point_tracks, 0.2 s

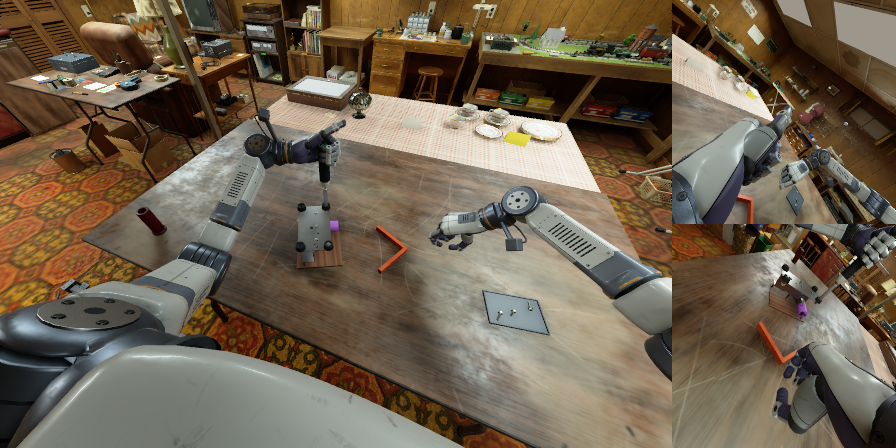R 315 68 679, 0 64 76, -94 -26 22, 7, tips 17 32 106, 18 63 108, 7 44 74, -10 40 66, -21 39 59. L 20 -170 584, 80 49 -36, -61 63 -48, 0, tips 65 -95 79, 22 -35 62, 5 -31 63, -11 -29 62, -28 -41 73. Base. Head 22 49. Camera 653, 0 -65 -76
0: (460.1, 219.4, 0.587)
1: (448.1, 247.7, 0.676)
2: (438.6, 245.2, 0.682)
3: (0.017, 0.032, 0.106)
4: (0.018, 0.063, 0.108)
5: (0.007, 0.044, 0.074)
6: (-0.010, 0.040, 0.066)
7: (-0.021, 0.039, 0.059)
10: (306.9, 137.8, 0.627)
11: (340.6, 157.0, 0.579)
12: (345.3, 153.0, 0.589)
13: (0.065, -0.095, 0.079)
14: (0.022, -0.035, 0.062)
15: (0.005, -0.031, 0.063)
16: (-0.011, -0.029, 0.062)
17: (-0.028, -0.041, 0.073)
base: (0.000, 0.000, 0.000)
head: (0.384, 0.862)

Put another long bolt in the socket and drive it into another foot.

0: (477.8, 229.2, 0.584)
1: (463.5, 256.8, 0.671)
2: (453.7, 254.1, 0.678)
5: (0.006, 0.044, 0.074)
6: (-0.010, 0.039, 0.065)
7: (-0.021, 0.040, 0.059)
10: (307.2, 139.5, 0.632)
11: (340.6, 158.3, 0.583)
12: (345.3, 154.3, 0.593)
13: (0.064, -0.096, 0.080)
14: (0.022, -0.039, 0.059)
15: (0.005, -0.036, 0.056)
16: (-0.011, -0.033, 0.057)
17: (-0.028, -0.041, 0.071)
head: (0.382, 0.862)
